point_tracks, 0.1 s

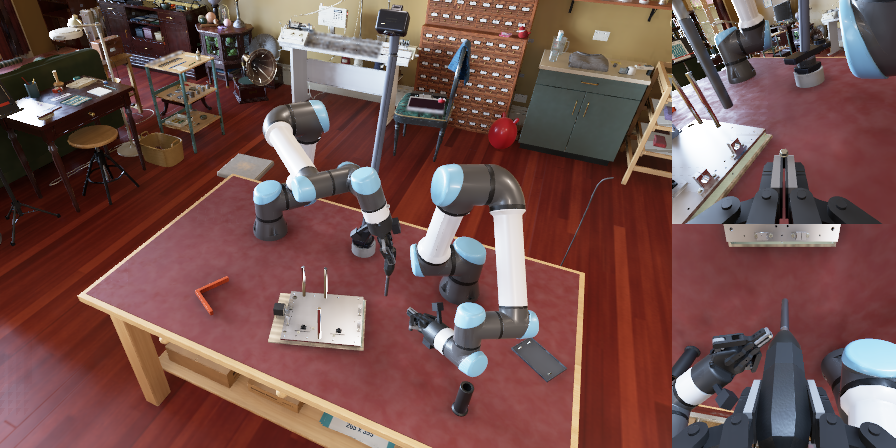R 168 92 1393, 32 77 55, 9 -60 79, 32. L 253 295 1475, -46 -32 83, 88 -3 48, 2. Camera 1252, 2 -79 -61
0: (379.1, 222.6, 1.327)
1: (389.4, 258.3, 1.372)
2: (389.4, 247.3, 1.413)
10: (436.2, 332.7, 1.375)
11: (415.2, 313.1, 1.480)
12: (409.9, 313.9, 1.469)

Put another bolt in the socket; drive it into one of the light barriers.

0: (379.1, 222.4, 1.327)
1: (389.5, 257.0, 1.375)
2: (389.4, 248.1, 1.409)
10: (424.4, 333.8, 1.386)
11: (404.7, 311.7, 1.487)
12: (399.7, 313.0, 1.478)
